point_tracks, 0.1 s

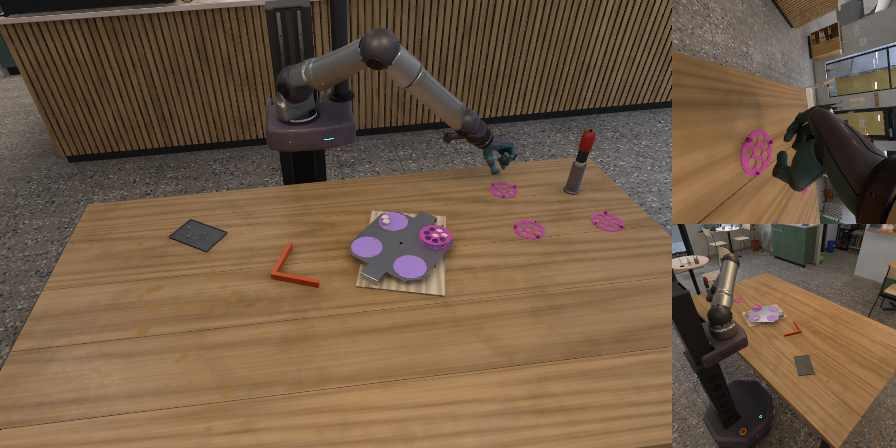R 527 -164 1472, 40 88 26, 70 -47 54, 7, tips 17 31 106, 18 63 107, 6 43 74, -10 40 66, -21 40 60. Base. Camera 877, -4 -78 -62
0: (489.7, 136.0, 1.441)
1: (499.5, 173.0, 1.465)
2: (503.7, 169.5, 1.479)
3: (0.017, 0.031, 0.106)
4: (0.018, 0.063, 0.107)
5: (0.006, 0.043, 0.074)
6: (-0.010, 0.040, 0.066)
7: (-0.021, 0.040, 0.060)
base: (0.000, 0.000, 0.000)

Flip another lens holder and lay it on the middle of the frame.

0: (484.3, 140.0, 1.462)
1: (497.1, 175.9, 1.476)
2: (501.4, 172.3, 1.491)
3: (0.017, 0.031, 0.107)
